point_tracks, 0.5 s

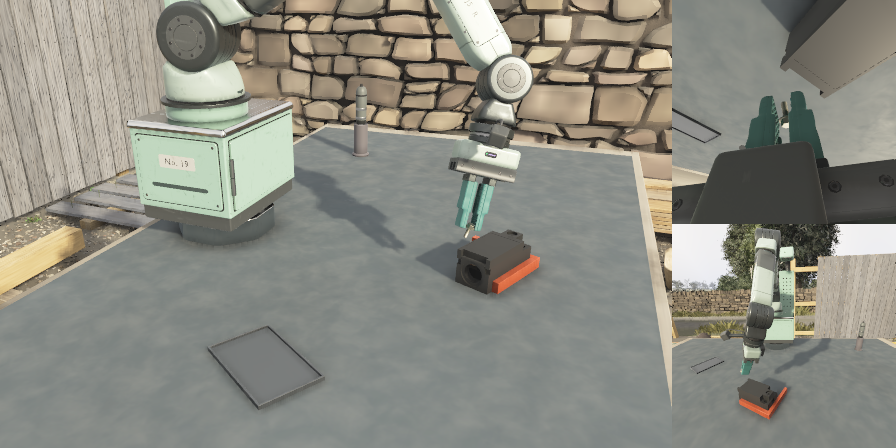R 212 -4 918, -22 97 10, 97 21 9, 13. Camera 476, -1 -92 -40
0: (486.5, 146.0, 0.906)
1: (458.0, 218.1, 0.917)
2: (478.0, 222.4, 0.920)

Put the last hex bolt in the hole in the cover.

0: (521.8, 136.4, 0.939)
1: (497.2, 205.8, 0.970)
2: (508.9, 209.0, 0.961)
